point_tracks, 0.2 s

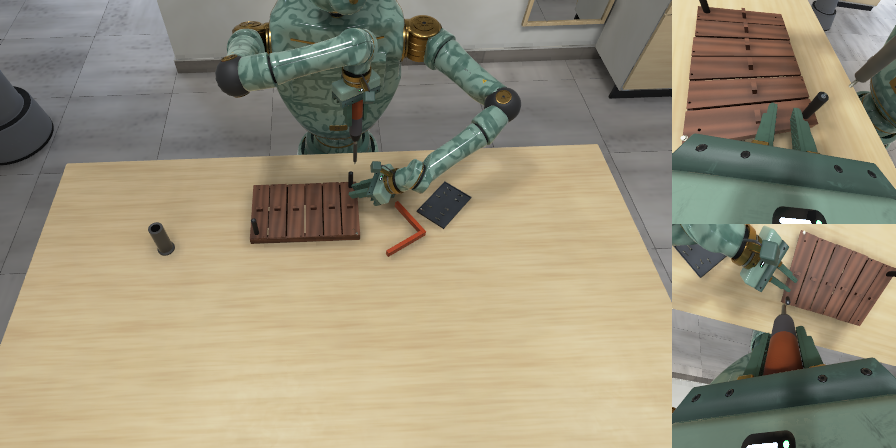R 50 -273 1284, 2 58 81, -85 44 -29, 34. L 56 -96 1445, -76 14 63, 31 -78 54, 20. Base. Camera 1190, -1 -58 -82
0: (355.4, 78.5, 1.187)
1: (363.5, 112.7, 1.292)
2: (345.8, 120.6, 1.276)
10: (388.7, 181.9, 1.368)
11: (356.3, 184.6, 1.455)
12: (352.2, 195.0, 1.434)
base: (0.000, 0.000, 0.000)

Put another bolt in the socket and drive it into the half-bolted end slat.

0: (344.2, 83.1, 1.215)
1: (347.2, 118.5, 1.316)
2: (340.8, 121.4, 1.310)
10: (386.5, 183.4, 1.377)
11: (354.7, 186.3, 1.465)
12: (350.6, 196.7, 1.443)
